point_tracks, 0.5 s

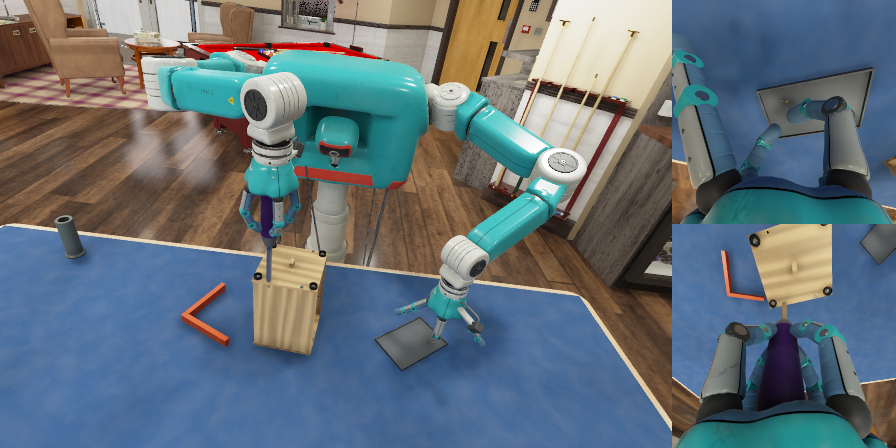R -113 0 638, -13 80 59, 39 59 -71, 25, tips 0 -19 123, 18 0 123, 0 19 122, -19 0 123. L 231 243 849, -10 83 55, -40 47 -79, 13, tips 0 13 111, 96 0 109, 0 -13 111, -95 0 110. Base. Camera 695, 11 -83 -55
0: (271.3, 160.3, 0.567)
1: (266.1, 215.4, 0.654)
2: (273.0, 230.7, 0.622)
3: (0.000, -0.019, 0.123)
4: (0.018, 0.000, 0.123)
5: (0.000, 0.019, 0.122)
6: (-0.019, 0.000, 0.123)
10: (450.4, 291.1, 0.783)
11: (434.5, 334.3, 0.836)
12: (437.2, 324.1, 0.862)
13: (0.000, 0.013, 0.111)
14: (0.096, 0.000, 0.109)
15: (0.000, -0.013, 0.111)
16: (-0.095, 0.000, 0.110)
base: (0.000, 0.000, 0.000)

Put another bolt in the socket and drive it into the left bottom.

0: (268.1, 171.8, 0.561)
1: (265.2, 225.2, 0.648)
2: (269.8, 236.5, 0.628)
3: (0.000, 0.000, 0.112)
4: (-0.011, -0.004, 0.105)
5: (-0.002, -0.007, 0.106)
6: (0.011, -0.004, 0.104)
10: (450.2, 291.5, 0.782)
11: (434.4, 334.7, 0.836)
12: (437.1, 324.5, 0.862)
16: (-0.097, 0.000, 0.108)
